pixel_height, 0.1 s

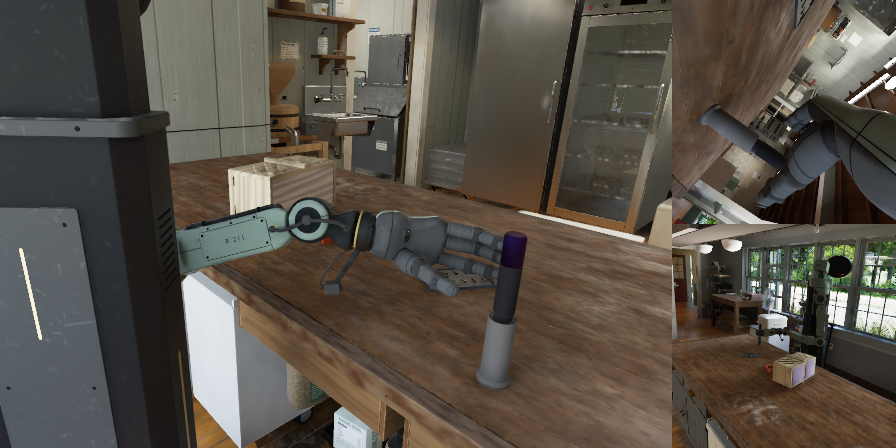R 208 276 586, 66 9 -75, 74 9 67, 115, tips 20 -13 147, 27 125 149, 5 126 150, -16 127 146. Base. Camera 425, 1 32 95, 100 -2 0

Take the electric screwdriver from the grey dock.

R487279151t500500500m500500500
